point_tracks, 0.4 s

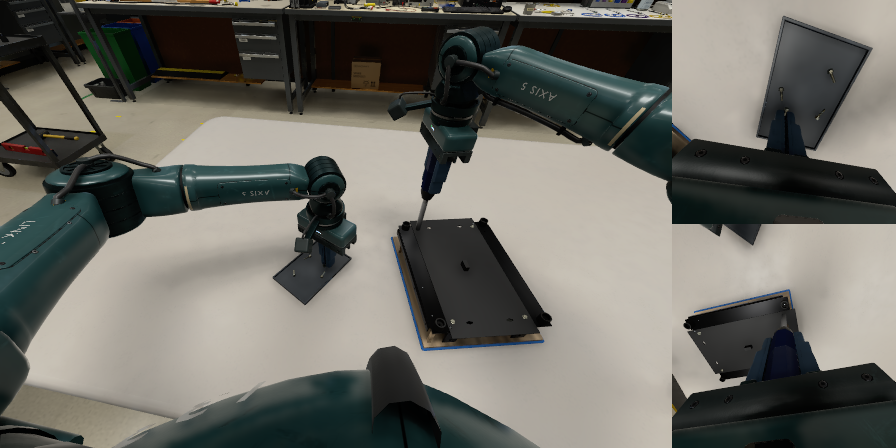R 182 -81 524, 1 71 71, -8 -70 71, 29. L -17 77 599, 1 72 70, -79 -42 44, 2. Base. Head 10 45. Camera 1255, 0 -71 -71
0: (448.8, 118.4, 0.440)
1: (435.3, 188.1, 0.507)
2: (426.9, 172.8, 0.541)
10: (325.0, 218.2, 0.515)
11: (323.2, 256.2, 0.604)
12: (331.0, 261.0, 0.594)
base: (0.000, 0.000, 0.000)
head: (0.174, 0.785)

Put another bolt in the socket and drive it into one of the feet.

0: (452.9, 106.6, 0.425)
1: (435.1, 175.5, 0.502)
2: (431.7, 169.3, 0.516)
10: (321.4, 216.2, 0.509)
11: (331.5, 257.2, 0.592)
12: (340.2, 258.3, 0.584)
